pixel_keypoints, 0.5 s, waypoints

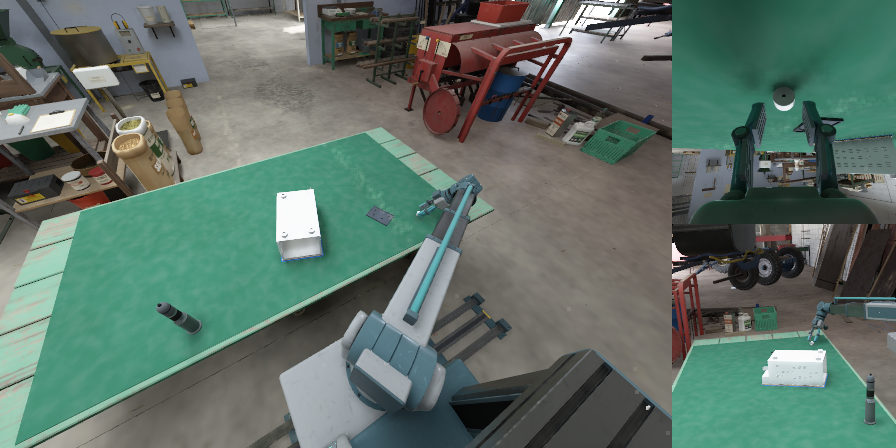R 408 -65 1061, -53 37 76, -37 71 -60, 42. Base. Head -28 50. Camera 806, 0 -65 -76

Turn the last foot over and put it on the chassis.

R590447500583470499582483499
